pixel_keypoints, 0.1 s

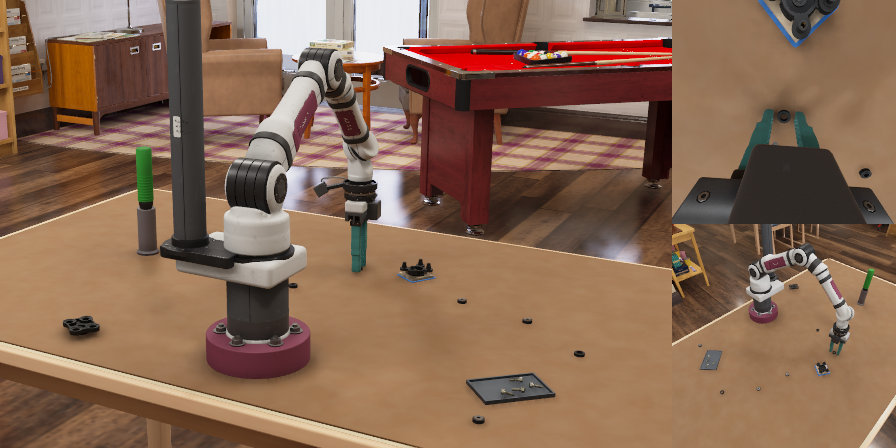R 47 80 2144, -1 96 28, -30 27 -92, 27. Camera 701, 1 -96 -28

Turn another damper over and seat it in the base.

R523473500523555494520559506
